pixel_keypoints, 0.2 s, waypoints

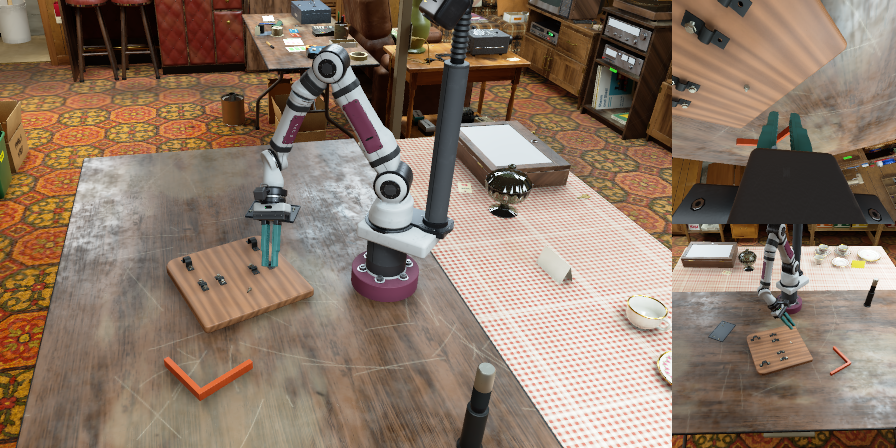R -156 89 1425, -3 100 -9, 94 0 -34, 13. Camera 932, 3 -85 -52

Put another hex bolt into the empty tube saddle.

R440482512425553499438555499
